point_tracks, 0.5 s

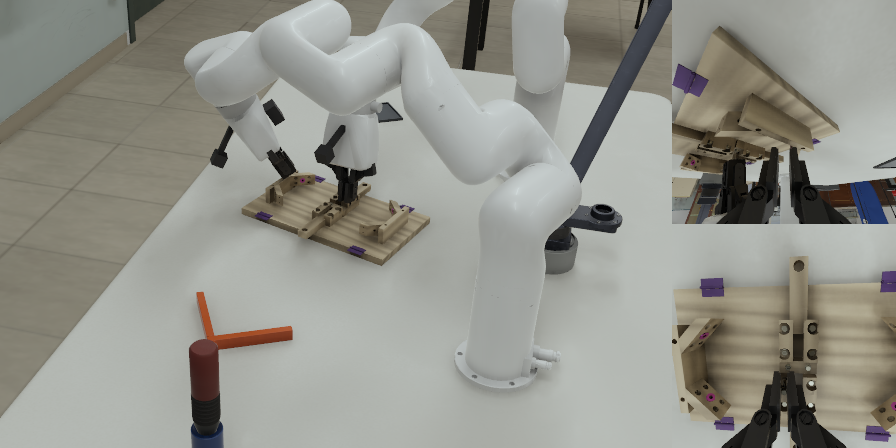R 22 -67 1745, -8 94 32, -84 -24 49, 6. L -104 -117 1784, 50 68 54, -22 -51 83, 11. Camera 896, 4 -86 -51
0: (352.3, 125.2, 1.707)
1: (352.5, 188.9, 1.739)
2: (340.9, 185.9, 1.751)
10: (247.1, 116.2, 1.718)
11: (279.9, 158.5, 1.797)
12: (282.7, 165.8, 1.771)

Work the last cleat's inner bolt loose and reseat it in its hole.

0: (352.3, 125.4, 1.707)
1: (351.3, 188.7, 1.740)
2: (342.3, 186.4, 1.750)
